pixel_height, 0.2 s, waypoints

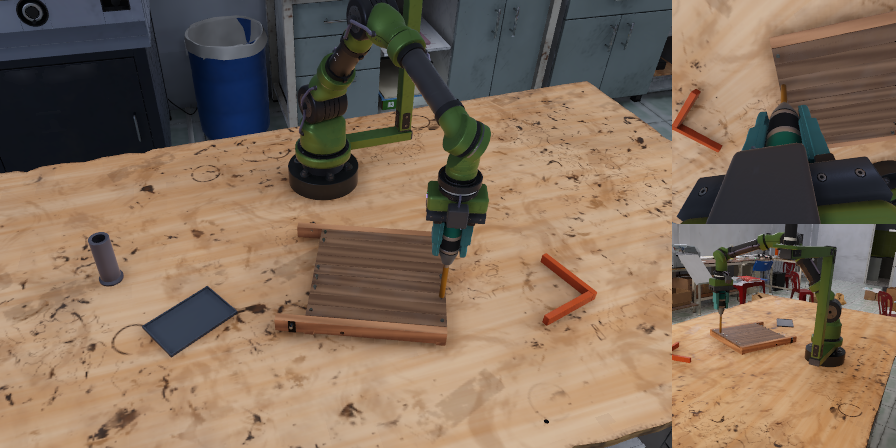R 198 694 780, 0 100 0, -99 0 10, 35. Camera 857, 0 64 77, 100 0 0

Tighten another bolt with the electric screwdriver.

R448248158500500500465
